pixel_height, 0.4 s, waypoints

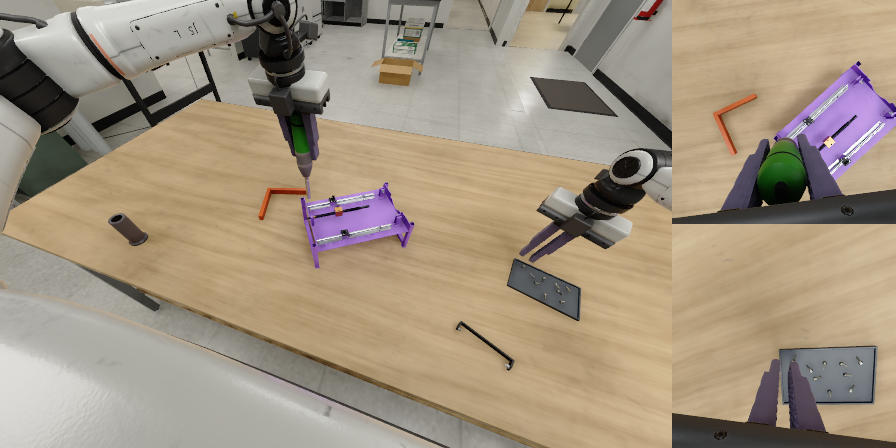R 482 488 317, -7 100 3, 67 7 -74, 12. L -70 294 465, 7 98 20, 95 0 -32, 37. Base. Head 18 50. Camera 544, 0 76 65, 100 0 0

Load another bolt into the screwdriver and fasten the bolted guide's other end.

R531255038498485491500 L305157232500500500463 B500500500
